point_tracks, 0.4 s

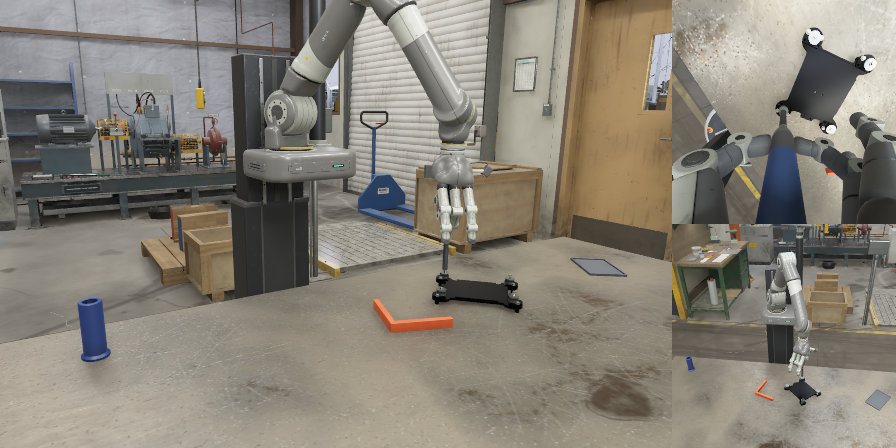R 276 6 1212, -2 97 23, 6 23 -97, 22, tips 0 -26 157, 30 94 176, 0 20 160, -30 94 176. Base. Camera 426, 0 -98 -22
0: (449.6, 177.0, 1.185)
1: (443.9, 223.3, 1.233)
2: (448.8, 227.2, 1.192)
3: (0.000, -0.026, 0.157)
4: (0.030, 0.094, 0.176)
5: (0.000, 0.020, 0.160)
6: (-0.030, 0.094, 0.176)
base: (0.000, 0.000, 0.000)

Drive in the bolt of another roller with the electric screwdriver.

0: (449.2, 178.8, 1.186)
1: (444.3, 225.6, 1.227)
2: (447.5, 228.2, 1.200)
3: (0.000, -0.011, 0.150)
5: (0.000, -0.005, 0.145)
